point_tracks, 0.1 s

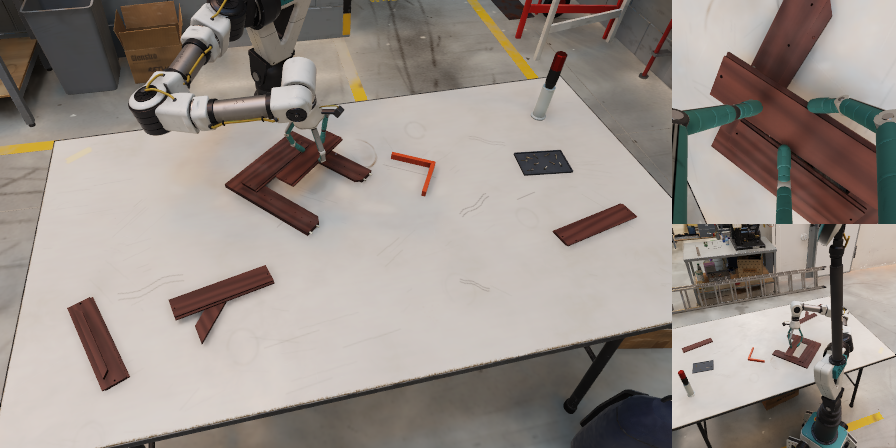R -58 -209 1418, 9 41 91, -56 77 -30, 55, tips 0 -32 199, 30 17 200, -30 18 200. Base. Camera 1783, 1 -66 -76
0: (308.3, 122.4, 1.309)
1: (321.8, 138.1, 1.429)
2: (306.3, 157.9, 1.407)
3: (0.000, -0.032, 0.199)
4: (0.030, 0.017, 0.200)
5: (-0.030, 0.018, 0.200)
base: (0.000, 0.000, 0.000)

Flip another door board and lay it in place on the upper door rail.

0: (308.7, 122.0, 1.309)
1: (320.6, 139.8, 1.427)
2: (308.2, 155.6, 1.409)
3: (0.000, -0.032, 0.200)
4: (-0.013, 0.010, 0.186)
5: (0.014, 0.011, 0.187)
base: (-0.005, -0.006, -0.016)
